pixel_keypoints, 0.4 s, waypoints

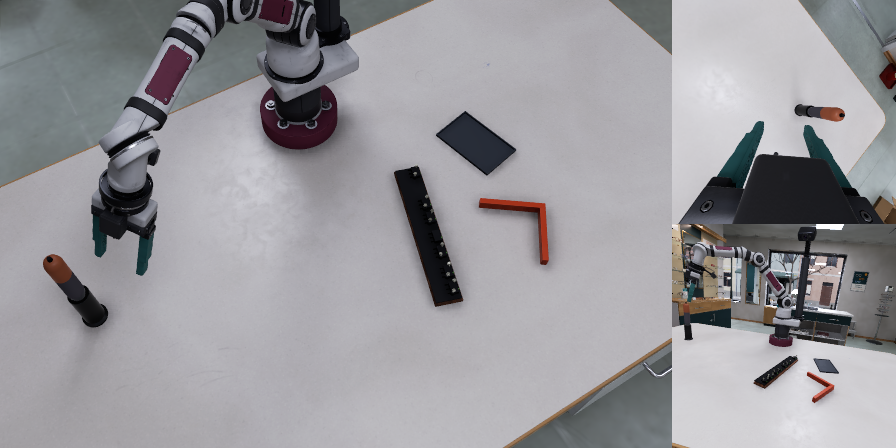R -328 51 1029, -27 63 73, -91 -41 1, 58. Camera 1184, -1 -51 -86

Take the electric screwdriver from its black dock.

R216458510242561496204523513
